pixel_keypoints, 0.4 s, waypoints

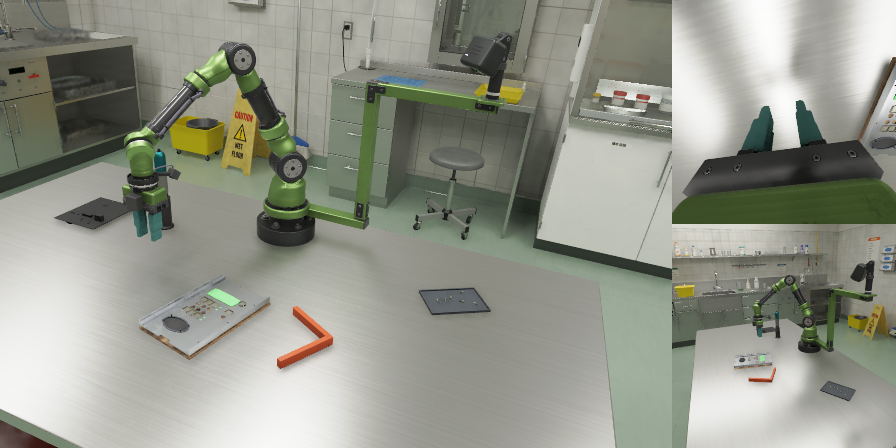R -460 22 1261, -6 89 45, 91 24 -35, 34. Camera 703, 7 -89 -44

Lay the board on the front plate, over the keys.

R288429545289488548297500536
